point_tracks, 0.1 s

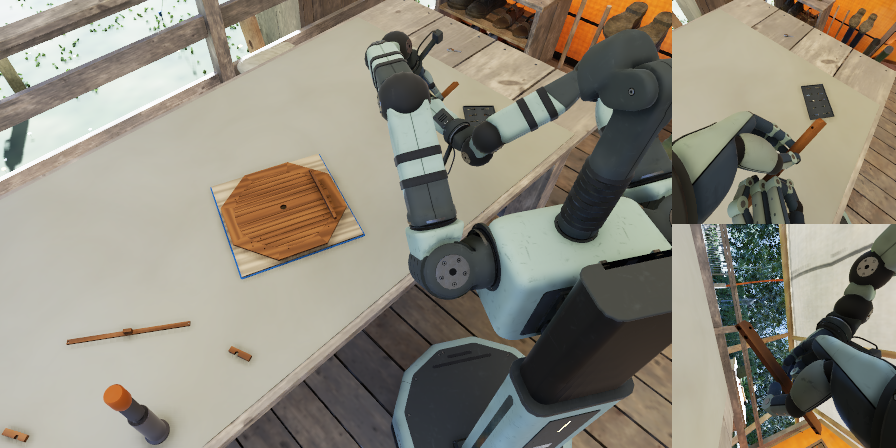R 220 -281 1214, -12 -36 93, -68 -65 -34, 17, tips 14 19 91, 14 60 91, 6 37 62, -8 33 55. L 254 -316 1206, 73 62 30, 13 30 -94, 4, tips 12 -31 105, 18 -48 105, 4 -47 105, -10 -46 103. Base. Camera 994, -4 -62 -79
0: (437.8, 118.4, 1.103)
1: (427.4, 116.2, 1.220)
2: (418.2, 105.4, 1.208)
3: (0.014, 0.019, 0.091)
4: (0.014, 0.060, 0.091)
5: (0.006, 0.037, 0.062)
6: (-0.008, 0.033, 0.055)
10: (404.2, 61.2, 1.170)
11: (438.9, 96.0, 1.194)
12: (435.7, 95.5, 1.217)
13: (0.012, -0.031, 0.105)
14: (0.018, -0.048, 0.105)
15: (0.004, -0.047, 0.105)
16: (-0.010, -0.046, 0.103)
base: (0.000, 0.000, 0.000)

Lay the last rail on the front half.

0: (439.8, 119.6, 1.089)
1: (429.2, 117.3, 1.207)
2: (419.8, 106.3, 1.194)
3: (0.014, 0.018, 0.091)
6: (-0.008, 0.033, 0.056)
10: (404.3, 61.1, 1.169)
11: (438.7, 96.0, 1.196)
12: (436.0, 95.5, 1.215)
13: (0.013, -0.038, 0.103)
14: (0.018, -0.044, 0.104)
15: (0.004, -0.044, 0.103)
16: (-0.010, -0.045, 0.103)
